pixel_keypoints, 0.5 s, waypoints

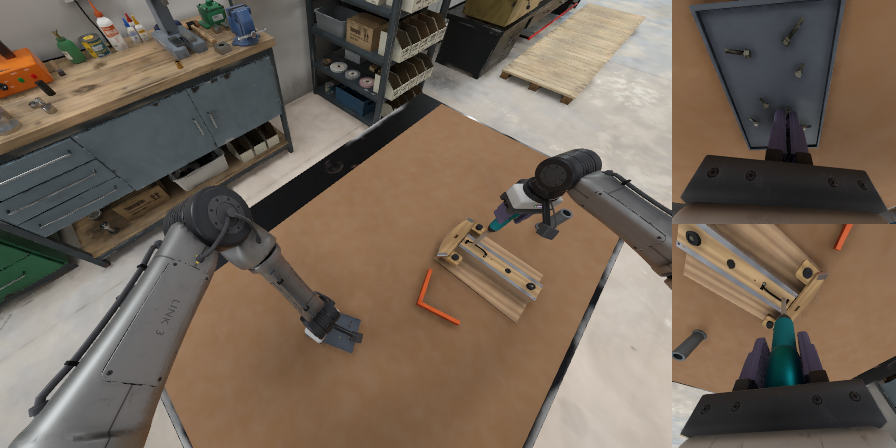R 462 -23 603, 0 49 87, -100 0 0, 34. L -37 308 687, 0 50 87, -55 72 -42, 2. Base. Head 0 60. Camera 764, 0 -50 -87

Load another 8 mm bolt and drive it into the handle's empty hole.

R698444439666488450658488450 L479628481490642482492635476 B500500500
